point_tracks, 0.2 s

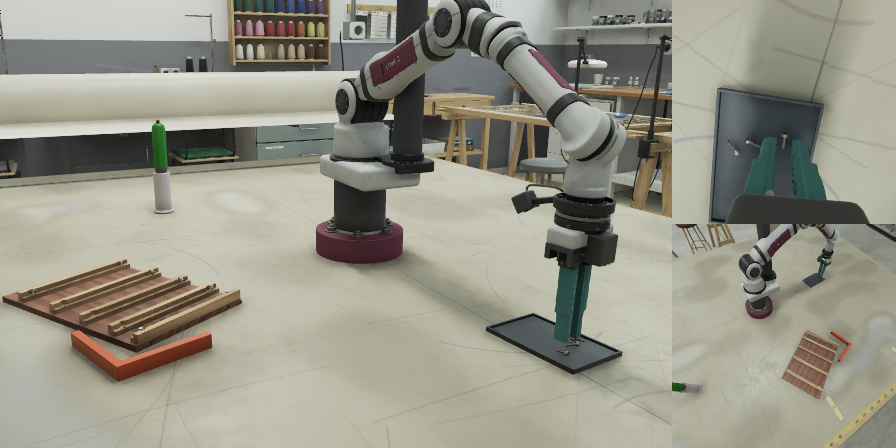R 295 134 814, -2 96 27, -81 14 -57, 12. Camera 379, 0 -97 -26
0: (578.5, 238.1, 0.781)
1: (574.6, 325.5, 0.823)
2: (559.3, 331.4, 0.805)

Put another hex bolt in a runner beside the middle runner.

0: (578.1, 244.2, 0.783)
1: (576.1, 331.6, 0.823)
2: (560.8, 337.6, 0.805)
